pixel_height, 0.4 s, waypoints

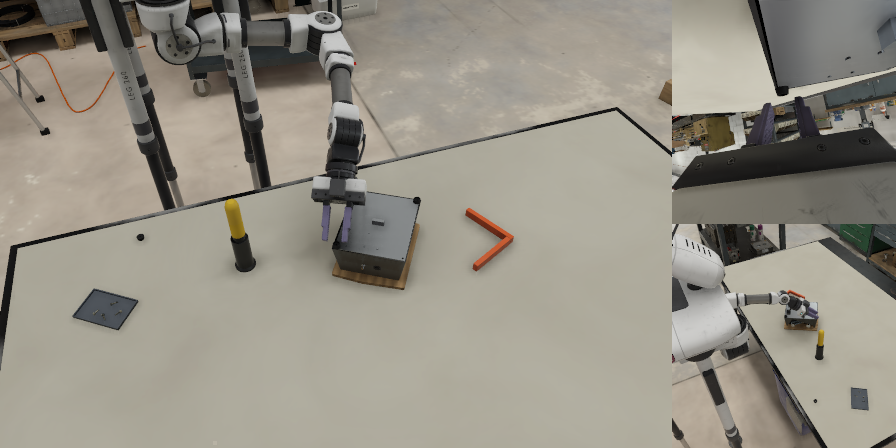R -33 835 778, -12 58 -81, 99 0 -15, 30. Base. Camera 954, -3 72 70, 100 4 0

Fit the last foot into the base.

R282203120538533488500 B500500500
